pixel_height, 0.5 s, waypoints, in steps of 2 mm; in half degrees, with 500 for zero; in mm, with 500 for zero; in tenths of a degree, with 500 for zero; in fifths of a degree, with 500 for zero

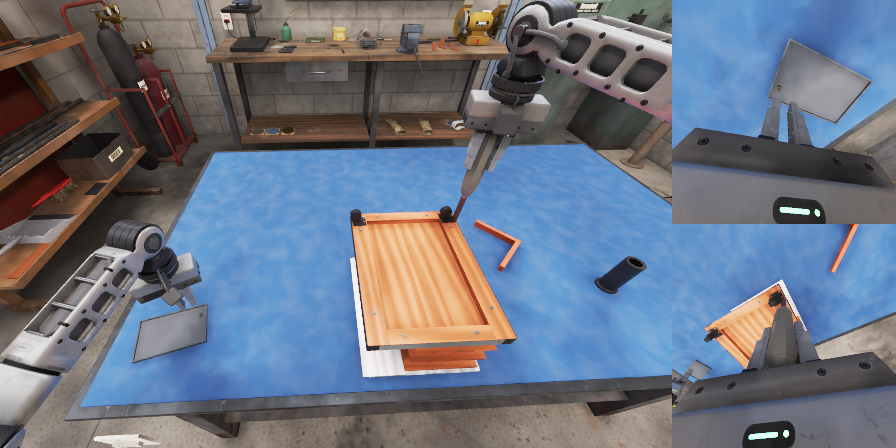R 276 276 443, 0 100 0, 98 0 -21, 29. L -334 542 299, 0 100 1, -89 0 -46, 12. Base. Head 0 45. Camera 1366, 0 71 71, 100 0 0

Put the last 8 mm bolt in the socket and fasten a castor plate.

R478166541499500500471 L193303398505503488500 B500500500 E500500
